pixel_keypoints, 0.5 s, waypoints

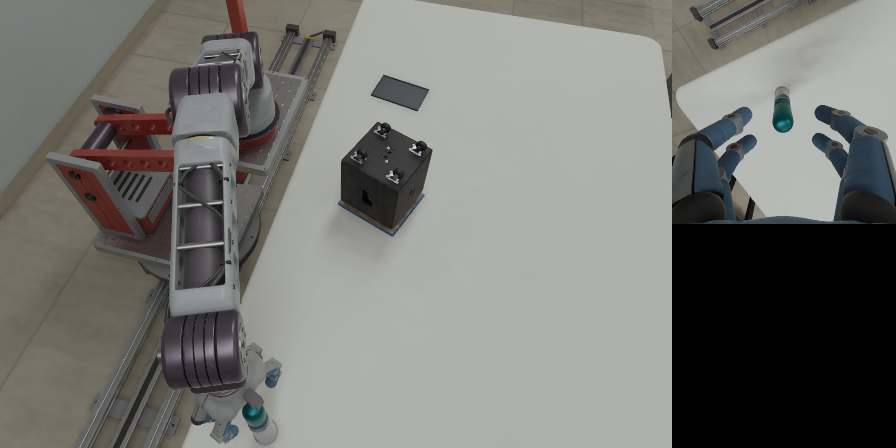R -139 258 725, -2 51 86, 59 -69 42, 69, tips 19 -43 147, 18 42 147, -18 42 147, -18 -42 147. Base. Camera 1001, 0 -54 -84

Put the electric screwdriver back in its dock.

done
